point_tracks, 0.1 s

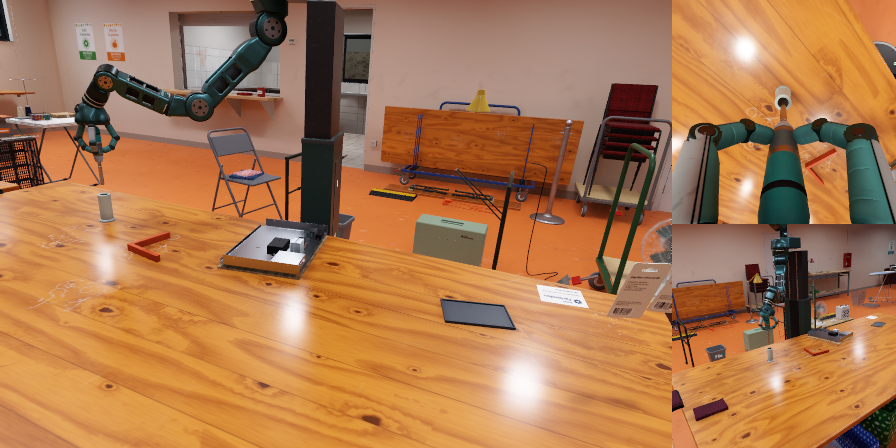R -755 -223 1326, -4 94 35, 98 10 -14, 23, tips 0 -20 136, 17 10 136, -17 10 136. Base. Camera 494, 5 -94 -34
0: (91.1, 114.1, 1.284)
1: (91.1, 152.4, 1.329)
2: (103.4, 153.4, 1.323)
3: (0.000, -0.020, 0.136)
4: (0.017, 0.010, 0.136)
5: (-0.017, 0.010, 0.136)
base: (0.000, 0.000, 0.000)

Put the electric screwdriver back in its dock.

0: (91.2, 115.4, 1.285)
1: (93.3, 153.8, 1.329)
2: (101.5, 154.5, 1.325)
3: (0.000, -0.006, 0.126)
4: (0.000, -0.003, 0.122)
5: (0.001, -0.006, 0.119)
